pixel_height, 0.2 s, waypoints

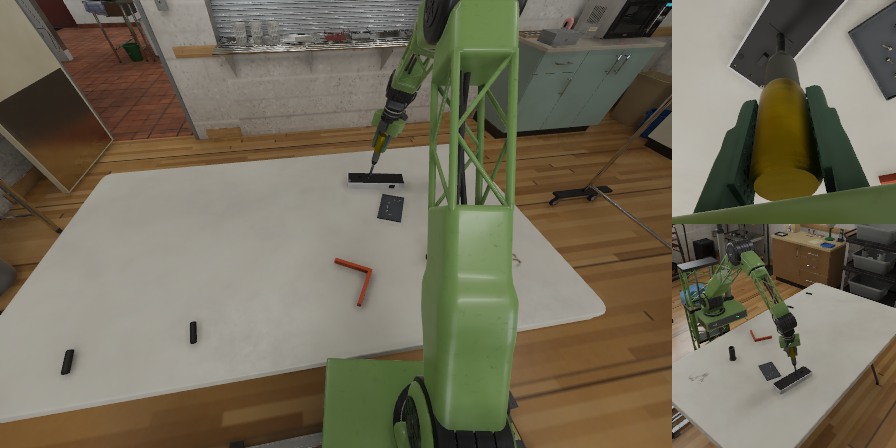R 170 556 908, -20 98 2, 76 17 -63, 34. Base. Head 2 48. Camera 747, 0 74 67, 100 0 0

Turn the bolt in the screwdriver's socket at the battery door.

R377148191500500500466 B500500500
